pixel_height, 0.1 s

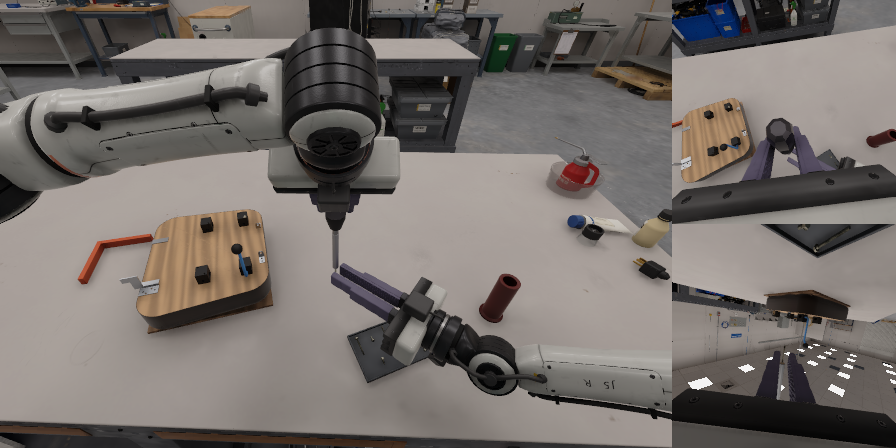R 11 417 339, -80 0 60, -60 1 -80, 15. L -1 271 361, 1 79 61, 100 0 -1, 31. Base. Camera 574, 0 66 76, 100 0 0

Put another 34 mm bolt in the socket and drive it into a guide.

R349281153496500497500 L328197303500500500490 B500500500
